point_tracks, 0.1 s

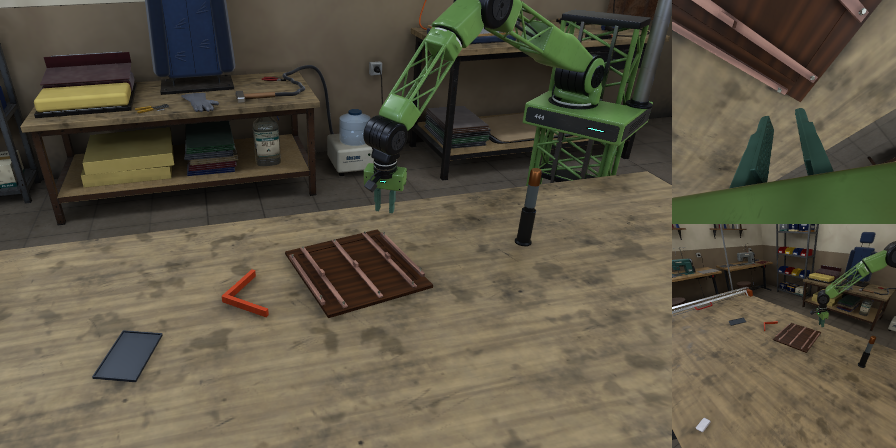R 141 -38 1622, 4 81 58, -95 -15 28, 30. Base. Camera 874, -1 -87 -50
0: (384.2, 174.0, 1.552)
1: (392.2, 211.0, 1.615)
2: (375.6, 208.5, 1.629)
base: (0.000, 0.000, 0.000)

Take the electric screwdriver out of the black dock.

0: (398.5, 162.3, 1.534)
1: (406.7, 200.1, 1.597)
2: (388.4, 198.2, 1.609)
